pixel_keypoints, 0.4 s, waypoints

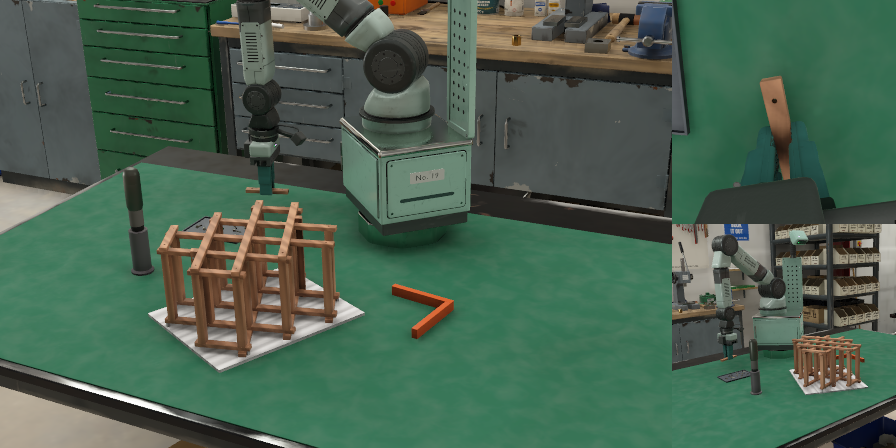R -161 -84 2323, 3 92 40, 18 -40 90, 13. Camera 896, -3 -92 -40

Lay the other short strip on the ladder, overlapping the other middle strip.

R416322474419399477419394472
